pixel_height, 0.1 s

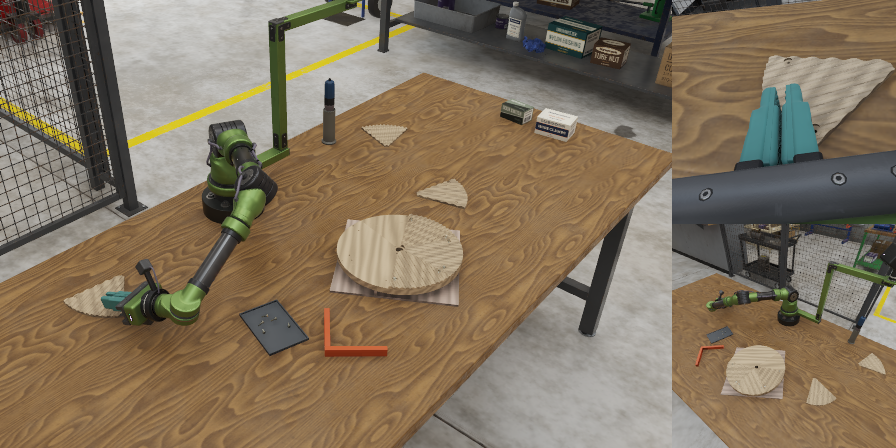R -481 1034 1192, -86 29 43, 45 0 89, 6. Camera 1079, 1 57 82, 100 -2 0

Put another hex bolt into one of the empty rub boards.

R115296040500500500497
